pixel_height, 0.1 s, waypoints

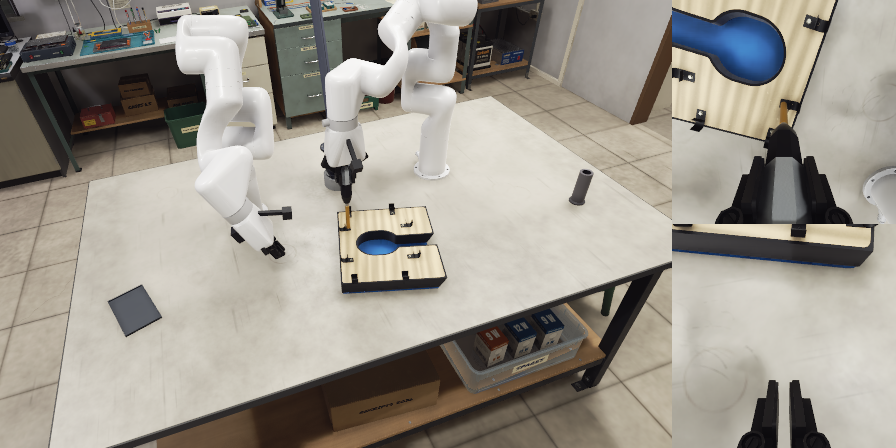R -207 820 892, 45 89 7, 14 0 -99, 8. L -13 692 1035, 0 100 0, -95 0 -32, 29. Camera 923, -4 64 77, 100 6 0

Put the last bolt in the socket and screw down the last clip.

R275248103500501500501 L345173232500500500472
